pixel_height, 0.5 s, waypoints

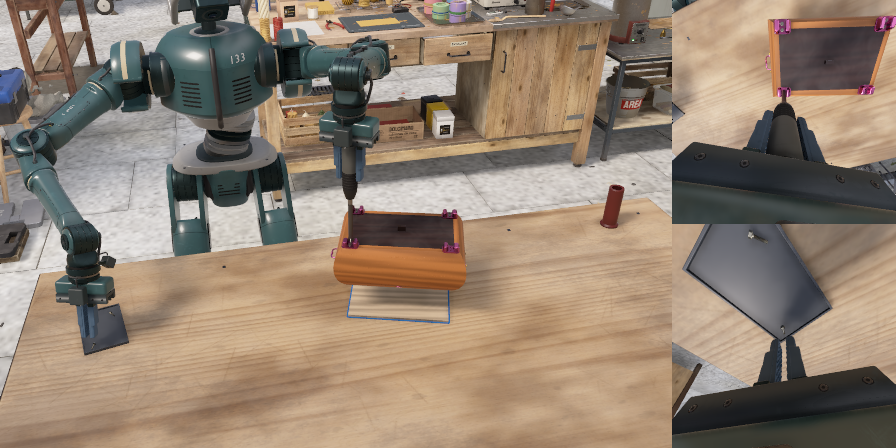R -560 948 1111, -3 96 -29, 100 0 -8, 8. L 12 629 1213, 0 100 0, 93 0 -37, 32. Base. Camera 994, -1 53 85, 100 3 0

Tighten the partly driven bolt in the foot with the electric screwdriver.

R089330046500500500501 L349170368500500500468 B500500500
